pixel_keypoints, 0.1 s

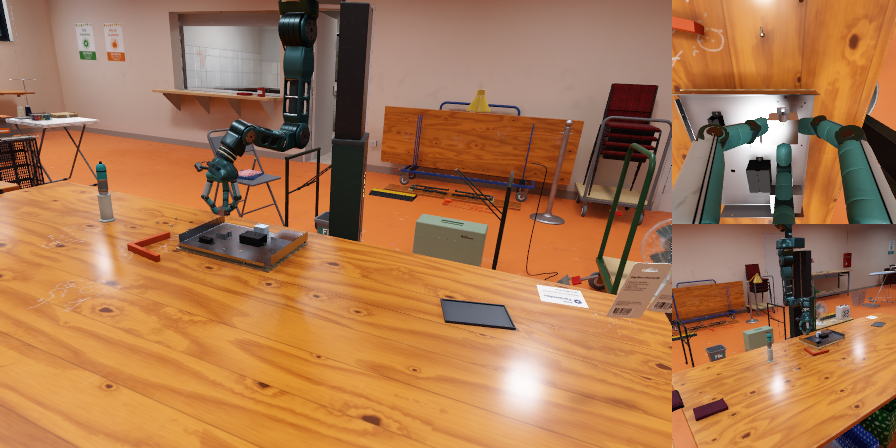R -350 -50 1309, -5 94 34, 80 -17 57, 30, tips 0 -27 152, 22 13 151, -14 8 148. Base. Camera 494, 5 -94 -34

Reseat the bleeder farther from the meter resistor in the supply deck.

R386423503383480506393477500t500508497i490492495m502499499 B500500500
